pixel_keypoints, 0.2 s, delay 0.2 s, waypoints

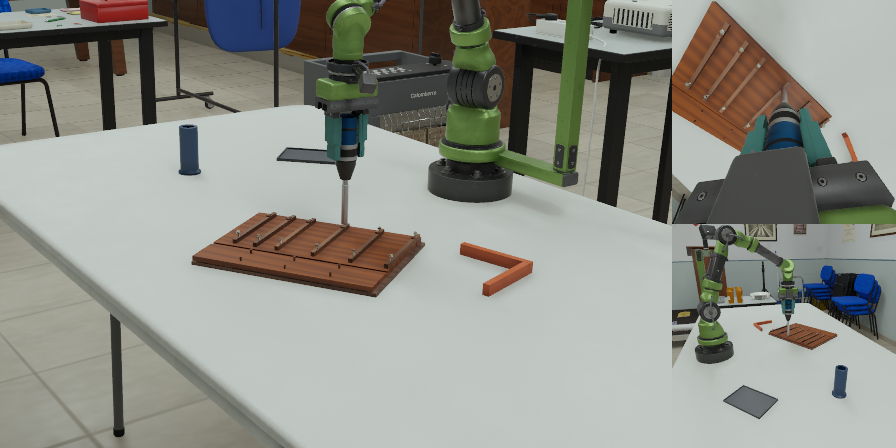R 16 -125 1675, -2 94 33, 85 -16 50, 38. Camera 598, 2 -94 -33

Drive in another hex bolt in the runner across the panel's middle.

R510287501504393506514391495
